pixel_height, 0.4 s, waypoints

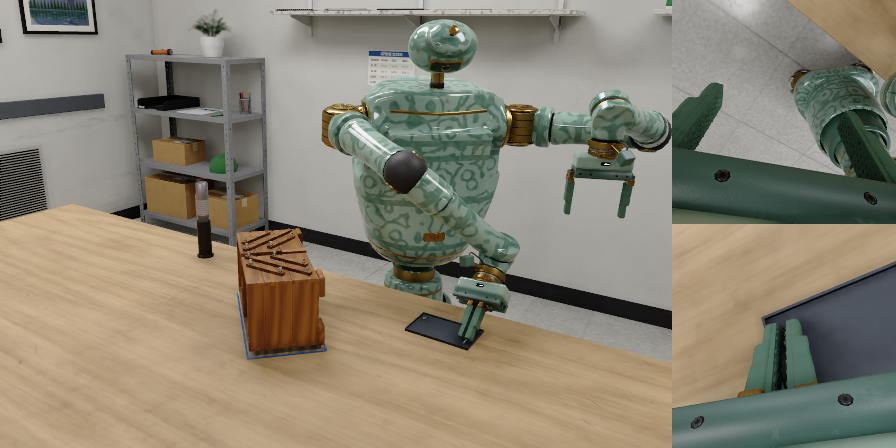R 290 606 1088, -42 69 -59, -74 12 66, 6. L 564 353 1183, 0 100 1, -98 0 18, 100. Base. Camera 626, 1 32 95, 100 -2 0

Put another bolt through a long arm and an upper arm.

R465330028501500500494 L593209273 B500500500
